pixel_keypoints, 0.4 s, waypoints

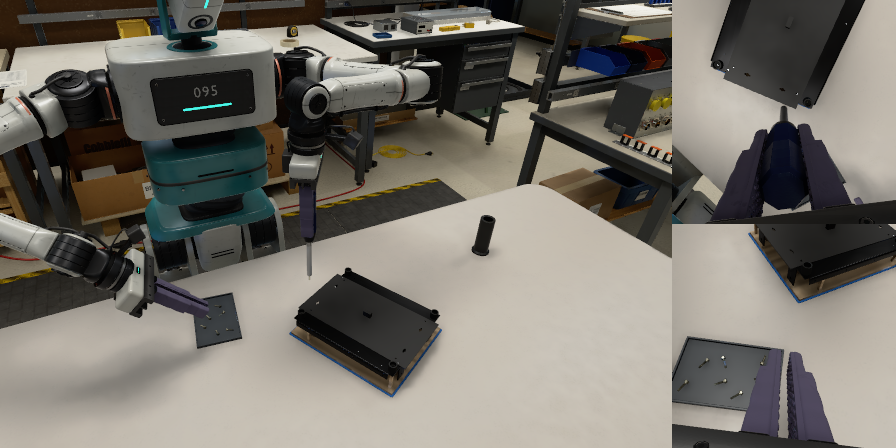R -274 170 929, 67 46 59, 31 54 -78, 8. L -55 3 919, -2 83 56, -8 55 -83, 29. Base. Camera 782, 2 -82 -57

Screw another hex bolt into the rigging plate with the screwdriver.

R315583516354618527358634524 L503423570501501580501493552 B500500500
